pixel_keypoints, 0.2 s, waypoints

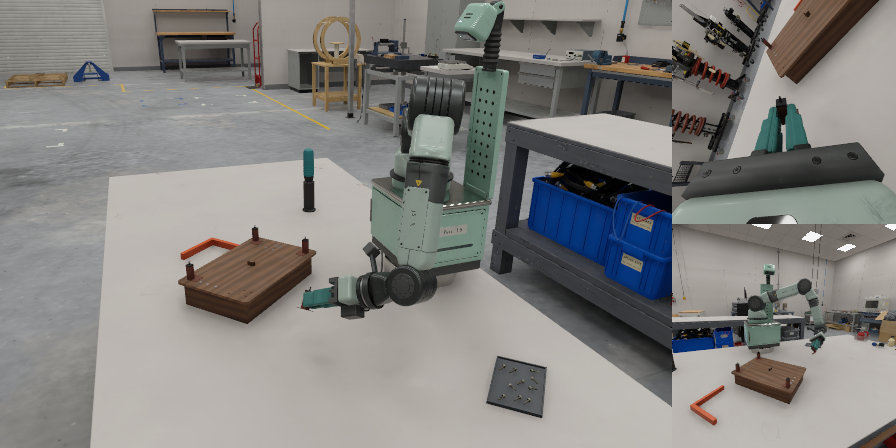R -47 154 1065, -82 20 53, 57 30 76, 12. Camera 659, 1 -93 -37

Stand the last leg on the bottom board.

R510596519458605522464604515
